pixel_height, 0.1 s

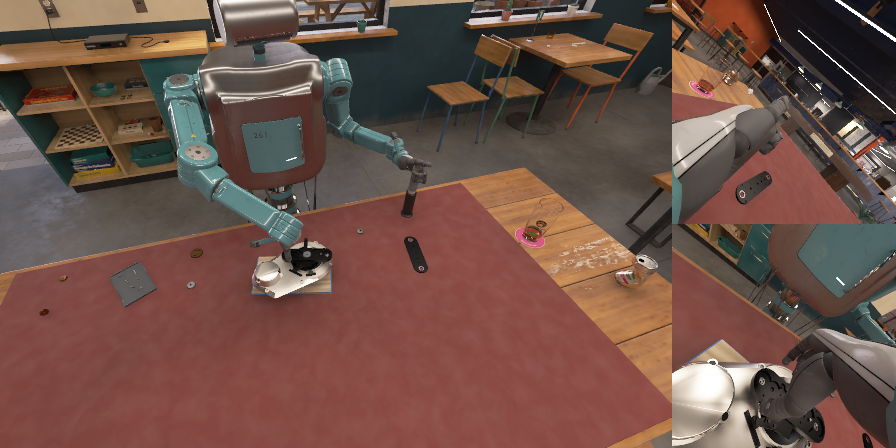R -141 750 636, 0 100 0, -5 0 100, 42, tips 15 7 124, 15 86 125, 6 44 74. L 257 648 854, -38 0 -93, -93 0 38, 0, tips 64 -96 79, 22 -52 82, 5 -52 82. Base. Camera 850, 0 71 70, 100 -1 0

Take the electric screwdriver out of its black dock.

R289247100500500500501t500500500i500500500m500500500 L409179202500500500500t500500500i500501497m500501497
